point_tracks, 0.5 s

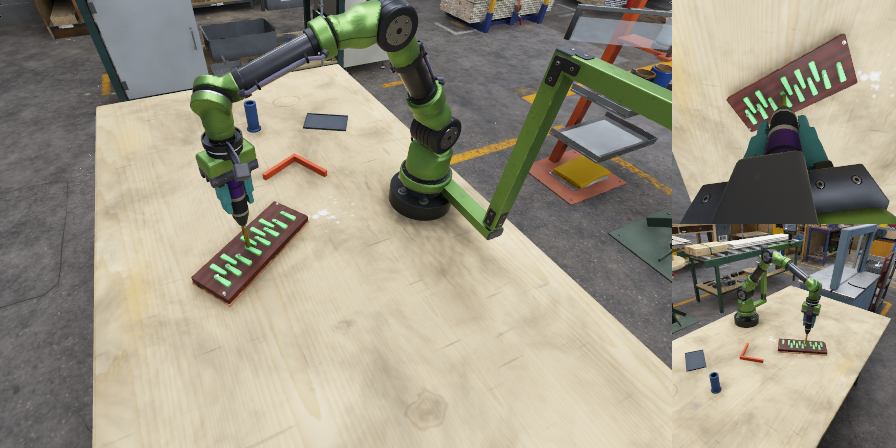R -198 -47 733, -1 69 72, 75 -47 47, 37. Camera 1430, 1 -70 -72
0: (224.3, 149.7, 0.646)
1: (223.8, 206.0, 0.720)
2: (248.6, 193.6, 0.746)

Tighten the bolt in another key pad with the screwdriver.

0: (224.8, 151.4, 0.649)
1: (226.5, 206.2, 0.725)
2: (246.8, 196.0, 0.747)
